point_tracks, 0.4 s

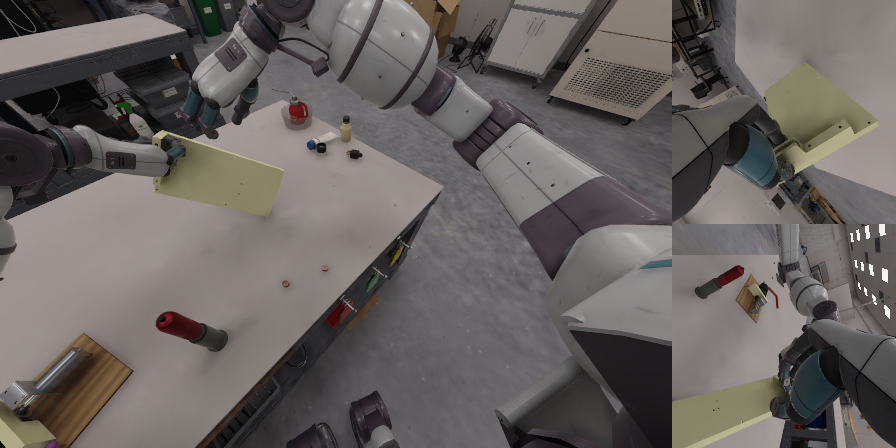R -232 -209 464, -47 25 85, -62 59 -52, 42, tips 21 27 153, 30 89 154, 6 89 154. L -416 -188 531, -22 -59 78, -88 -22 -42, 7, tips 22 -44 153, 30 -70 154, 6 -71 155. Base. Head -24 54. Camera 601, 0 -59 -81
0: (226.6, 74.9, 0.362)
1: (235.8, 116.7, 0.480)
2: (209.3, 127.3, 0.448)
3: (0.021, 0.027, 0.153)
4: (0.030, 0.089, 0.154)
5: (0.006, 0.089, 0.154)
10: (135.7, 163.2, 0.438)
11: (152.9, 141.6, 0.526)
12: (166.4, 145.7, 0.537)
13: (0.022, -0.044, 0.153)
14: (0.030, -0.070, 0.154)
15: (0.006, -0.071, 0.155)
base: (0.000, 0.000, 0.000)
head: (-0.418, 0.942)

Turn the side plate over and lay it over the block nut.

0: (239.4, 84.1, 0.416)
1: (234.1, 123.0, 0.523)
2: (218.9, 136.9, 0.485)
3: (0.021, 0.026, 0.153)
5: (0.006, 0.090, 0.155)
10: (127.1, 175.1, 0.447)
11: (153.8, 142.7, 0.523)
12: (163.6, 146.5, 0.531)
13: (0.023, -0.069, 0.144)
14: (0.029, -0.054, 0.148)
15: (0.007, -0.060, 0.150)
head: (-0.416, 0.942)
